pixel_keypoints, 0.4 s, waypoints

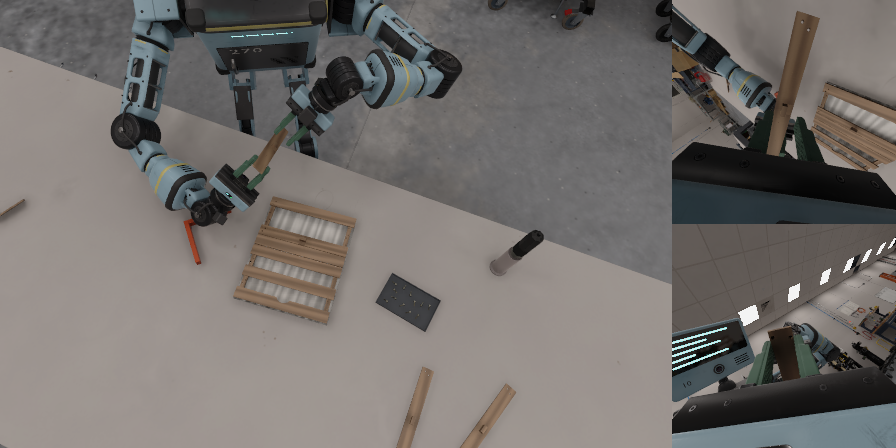R -183 -138 957, 72 -50 -48, 68 65 33, 29. L -128 -222 1011, -71 51 49, 69 64 34, 30. Base. Camera 1811, 5 -43 -90

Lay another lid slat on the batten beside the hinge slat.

R393453500420408505426417495 L472334520448389517433369518 B500500500
